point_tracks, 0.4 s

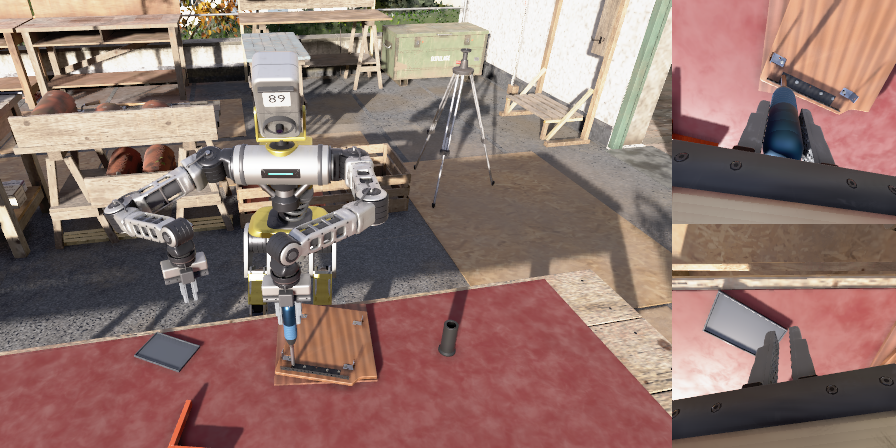R -397 197 1301, -1 85 53, 91 -22 35, 14. L -114 230 1165, 1 84 54, 100 -2 2, 32. Base. Camera 1005, 0 -85 -53
0: (182.4, 259.8, 1.237)
1: (183.4, 296.8, 1.295)
2: (195.9, 293.5, 1.307)
10: (285.3, 278.9, 1.101)
11: (299.3, 316.9, 1.166)
12: (277.8, 317.5, 1.165)
base: (0.000, 0.000, 0.000)

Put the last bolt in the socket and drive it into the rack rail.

0: (182.5, 259.9, 1.237)
1: (183.4, 296.9, 1.295)
2: (196.0, 293.6, 1.307)
10: (285.7, 280.2, 1.102)
11: (297.4, 318.1, 1.167)
12: (280.1, 318.6, 1.166)
